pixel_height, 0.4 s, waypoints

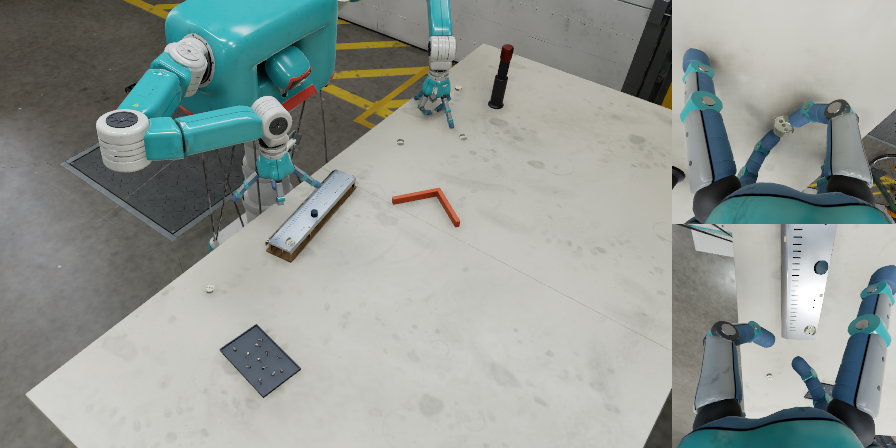R -131 952 1067, 0 100 0, 25 0 -97, 30, tips 0 -22 111, 95 0 110, 0 22 111, -96 0 108. L 300 1086 1596, 0 100 0, -86 0 -51, 18, tips 0 16 111, 89 0 115, 0 -16 111, -87 0 116. Base. Camera 1091, 0 70 71, 100 0 0

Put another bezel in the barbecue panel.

R276194138500500500499t500500500i501500499m500500500r500500500 L425110034500508500485t500499499i496500502m500504498r499500499
